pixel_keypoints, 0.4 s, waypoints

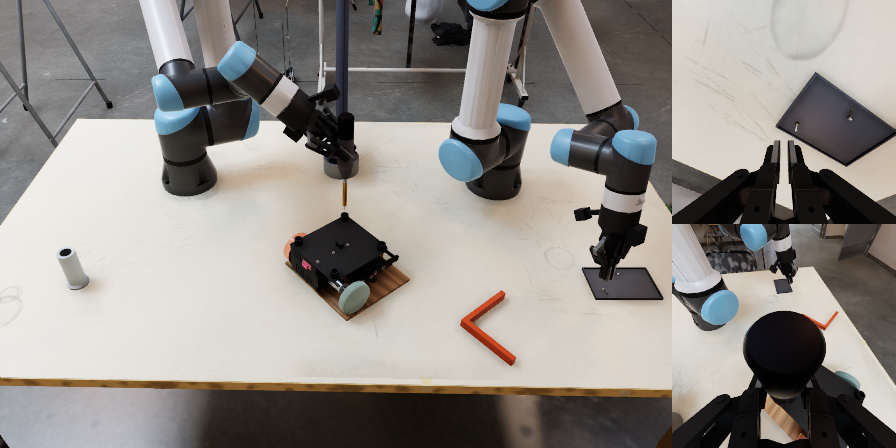R 16 -158 1184, 76 58 29, -20 64 -75, 33. L 581 96 1211, 3 89 45, 85 -27 46, 8. Camera 937, 0 -76 -65

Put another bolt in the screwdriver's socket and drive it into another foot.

R462332500509378497504394503 L777500515779571510768579510
